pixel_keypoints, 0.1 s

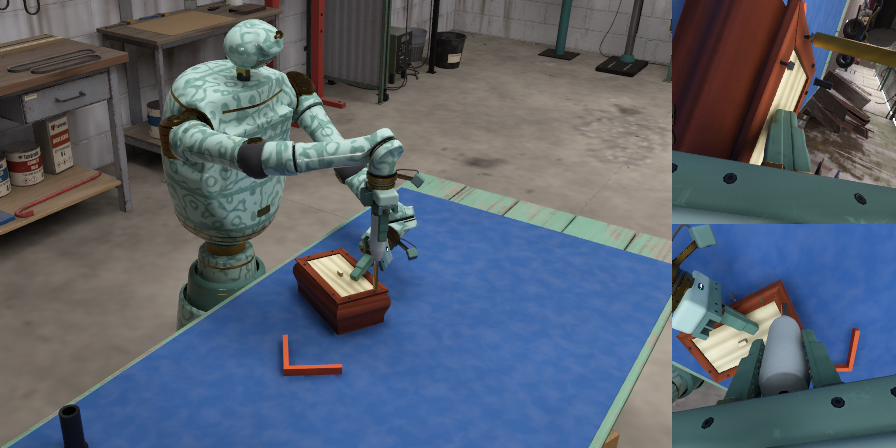R 101 19 1788, -2 89 46, 27 44 -85, 37. L 50 128 1914, -58 67 -46, -23 -68 -70, 0. Base. Camera 1087, 2 -89 -45

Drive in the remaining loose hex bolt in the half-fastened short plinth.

R544442501539504498545518503 L545527500518573501519580501 B500500500
